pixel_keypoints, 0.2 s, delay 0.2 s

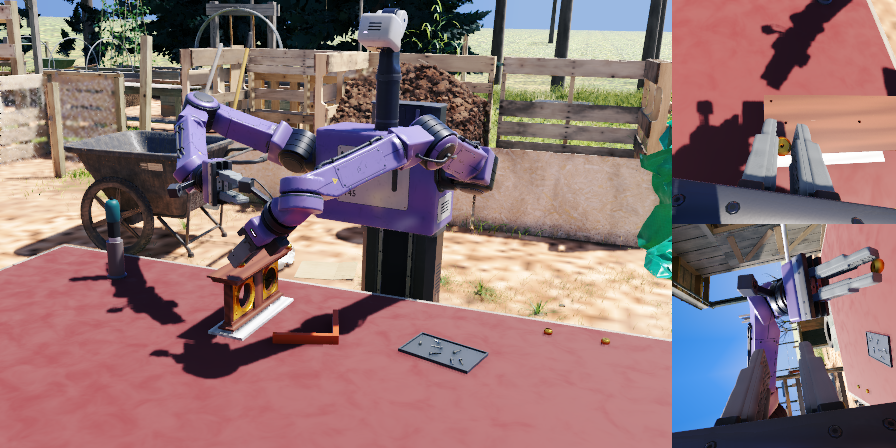R -198 -70 1369, 62 23 -75, -2 96 27, 30. L -188 66 1296, -61 56 57, 55 -22 81, 17. Base. Camera 593, 2 -96 -27

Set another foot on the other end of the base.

R376433500404431500404466500 L433496500403545495393551498 B500500500
